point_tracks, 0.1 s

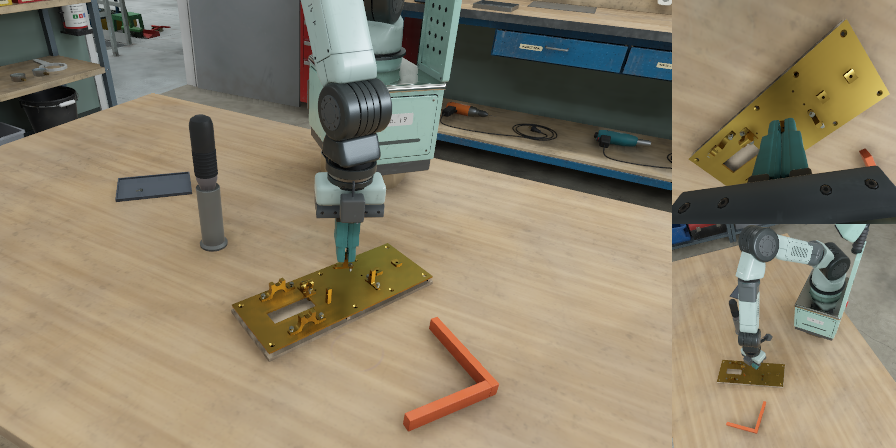R 15 41 753, -4 84 54, 99 -2 10, 5. Camera 506, 4 -85 -53
0: (349.1, 179.5, 0.688)
1: (336.6, 249.9, 0.752)
2: (352.8, 249.5, 0.754)

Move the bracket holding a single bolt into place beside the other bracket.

0: (353.3, 177.2, 0.693)
1: (342.2, 246.4, 0.759)
2: (355.2, 248.2, 0.756)
